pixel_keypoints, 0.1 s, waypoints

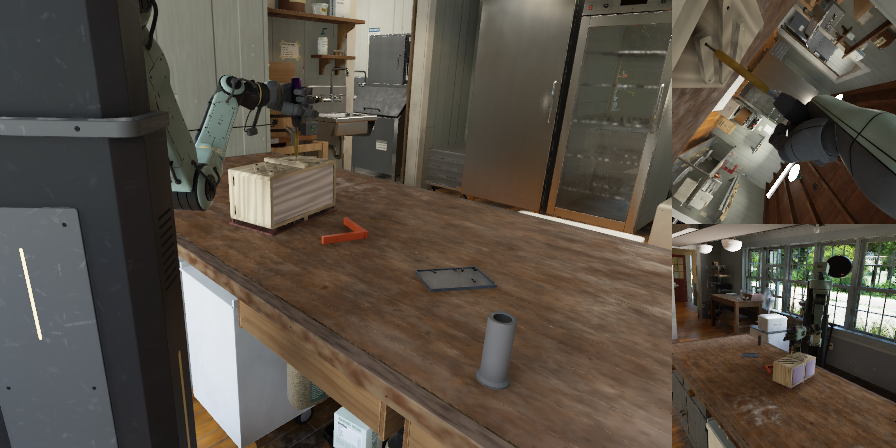R -42 -338 1276, 100 8 -4, 6 -27 96, 0, tips 44 76 123, 27 50 77, 7 49 78, -13 45 71. Base. Camera 425, 2 -95 -32

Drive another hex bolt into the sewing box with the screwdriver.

R443319500484323500485323500t499503498i501507492m500505497r499501497
